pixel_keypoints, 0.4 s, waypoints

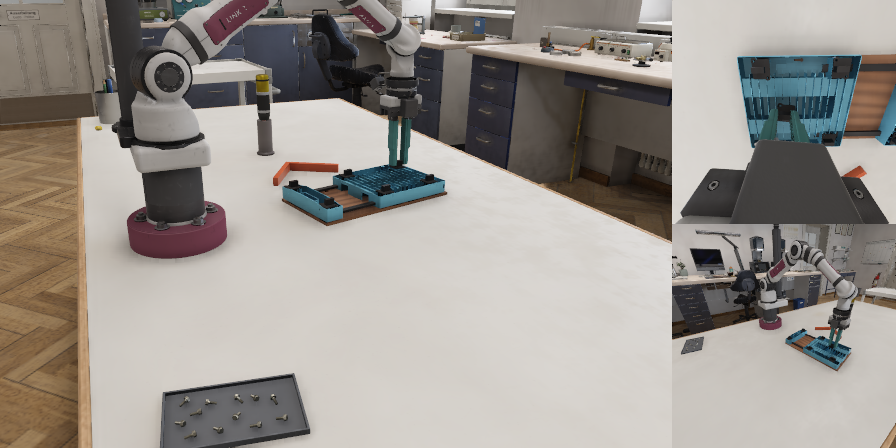R 136 -141 1280, 0 93 36, -88 17 -45, 17. Camera 1186, 0 -93 -38

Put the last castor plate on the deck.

R563318541566395540556398541
